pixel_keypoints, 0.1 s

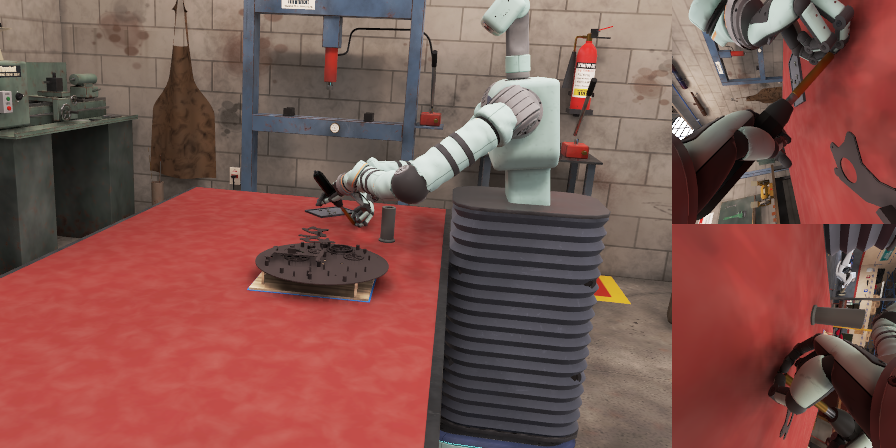R 52 4 2005, -66 75 -2, 43 35 -83, 0, tips 16 31 90, 17 47 90, 5 37 52. L -47 -57 1936, -75 59 29, -3 40 -91, 0, tips 15 -58 96, 18 -62 106, 4 -31 101. Base. Camera 501, 5 -97 -25

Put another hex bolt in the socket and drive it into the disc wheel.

R541457500513499502518503498t500500500i500502501m500500500 L511430496481468496481465496t504478481i499508498m501505497 B500500500
